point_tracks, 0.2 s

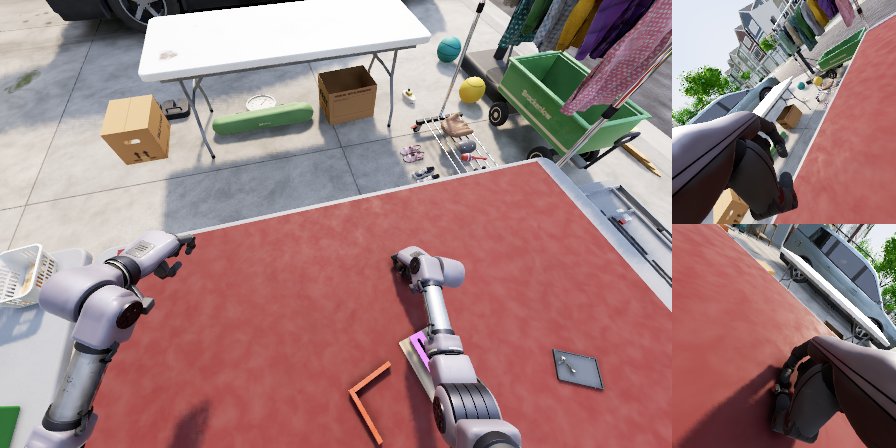R 222 156 928, 0 53 85, -46 -75 47, 6, tips 15 31 108, 22 61 110, 5 44 74, -11 40 66, -27 38 59. L -360 81 657, 0 29 96, -35 90 -27, 9, tips 16 -29 108, 22 -63 110, 5 -43 74, -11 -40 66, -27 -37 59. Base. Head 0 58. Camera 1627, 0 -53 -85
0: (409.6, 254.0, 0.826)
1: (403.6, 273.0, 0.922)
2: (399.1, 266.5, 0.934)
3: (0.015, 0.031, 0.108)
4: (0.022, 0.061, 0.110)
5: (0.005, 0.044, 0.074)
6: (-0.011, 0.040, 0.066)
7: (-0.027, 0.038, 0.059)
10: (150.8, 246.3, 0.542)
11: (180.0, 262.9, 0.653)
12: (186.2, 251.4, 0.661)
13: (0.016, -0.029, 0.108)
14: (0.022, -0.063, 0.110)
15: (0.005, -0.043, 0.074)
16: (-0.011, -0.040, 0.066)
17: (-0.027, -0.037, 0.059)
base: (0.000, 0.000, 0.000)
head: (-0.001, 1.012)

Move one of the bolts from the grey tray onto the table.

0: (409.9, 253.7, 0.823)
1: (404.8, 274.2, 0.916)
2: (398.4, 264.9, 0.933)
3: (0.015, 0.023, 0.109)
4: (0.023, 0.068, 0.110)
10: (150.8, 246.4, 0.542)
11: (180.0, 262.9, 0.653)
12: (186.1, 251.6, 0.661)
13: (0.016, -0.030, 0.108)
14: (0.023, -0.063, 0.110)
15: (0.005, -0.044, 0.074)
head: (0.001, 1.012)
